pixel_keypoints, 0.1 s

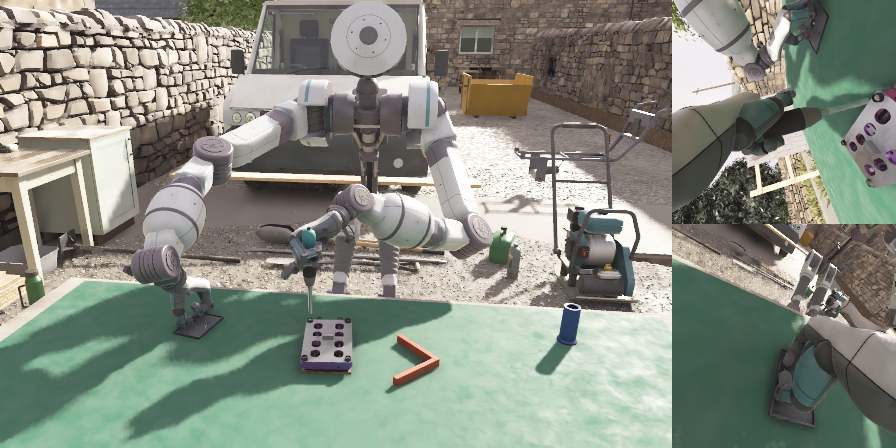R -374 259 1353, 1 93 36, 47 -32 82, 3, tips 24 41 133, 27 75 135, 9 54 93. L -58 111 1186, 7 68 -73, 100 0 9, 0, tips 84 -119 98, 30 -39 90, 7 -40 73. Base. Camera 689, 0 -95 -33

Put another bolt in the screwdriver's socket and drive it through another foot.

R354584500357646503361642498t500504500i500497500m500500500 L473515500478568500470569500t499500500i501500492m500495498 B500500500
